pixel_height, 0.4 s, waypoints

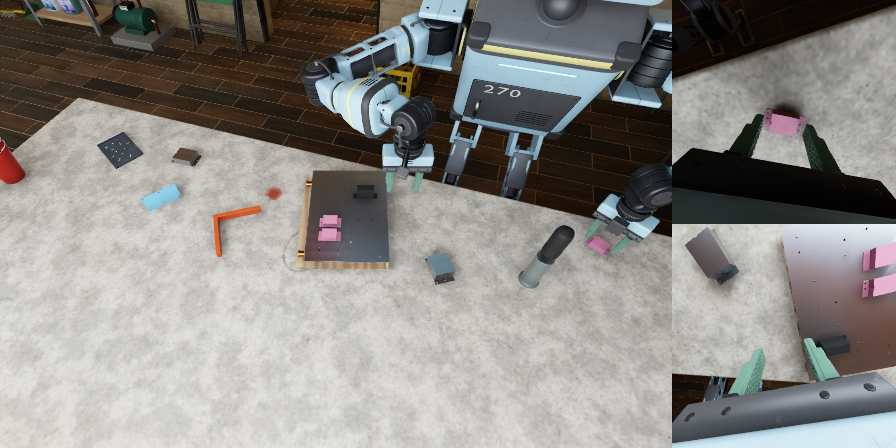R 143 721 640, 0 100 -1, -100 0 4, 55. L 650 829 539, 0 100 0, 65 0 -76, 56. Base. Camera 857, -3 81 59, 100 3 0

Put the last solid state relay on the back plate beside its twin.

R402186136 L600242018500500500500
